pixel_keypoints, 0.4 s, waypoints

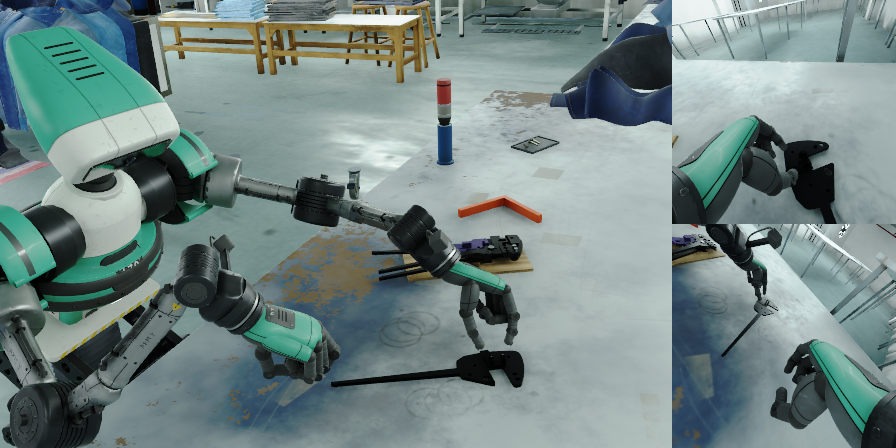R -48 207 972, 8 84 53, 100 -9 1, 12, tips 17 28 106, 18 66 108, 6 43 74, -10 40 66, -22 39 59. L 254 185 1154, 14 99 -4, -99 14 -9, 19, tips 15 -23 124, 15 -71 125, 6 -44 74, -10 -41 66, -21 -39 59. Base. Camera 720, -9 -90 -43

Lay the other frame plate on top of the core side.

R454623500451727500478724500t500500500i500500500m500500500r500500499l500500499 L648584482649698482669694482t500500500i500501500m500500500r500500500l500500500
